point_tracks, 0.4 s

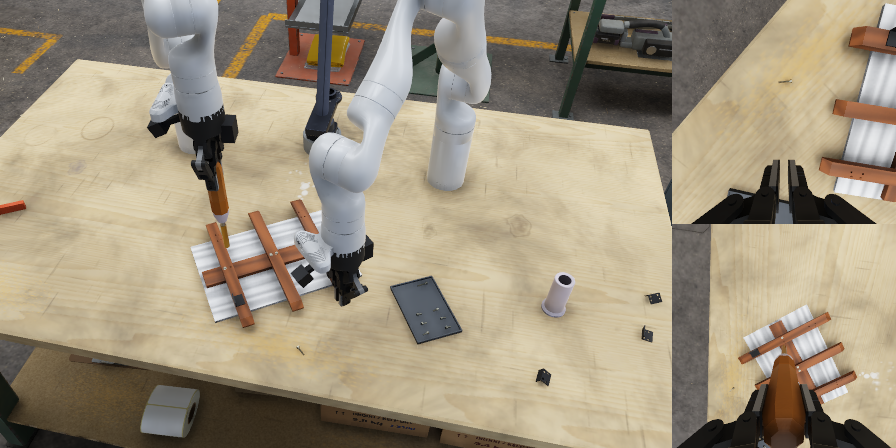R -222 -93 1113, 1 71 71, 9 -71 70, 30. L 12 126 1130, 0 71 71, -53 -60 60, 8. Camera 1014, 0 -70 -71
0: (201.9, 117.1, 1.028)
1: (209.4, 181.1, 1.095)
2: (215.8, 163.1, 1.131)
10: (341.9, 247.4, 1.045)
11: (337.4, 286.5, 1.139)
12: (345.6, 296.7, 1.122)

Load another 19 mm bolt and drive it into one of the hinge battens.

0: (201.7, 116.6, 1.028)
1: (211.3, 175.1, 1.105)
2: (213.8, 168.0, 1.119)
10: (326.3, 257.5, 1.037)
11: (326.0, 294.9, 1.133)
12: (327.7, 307.5, 1.112)
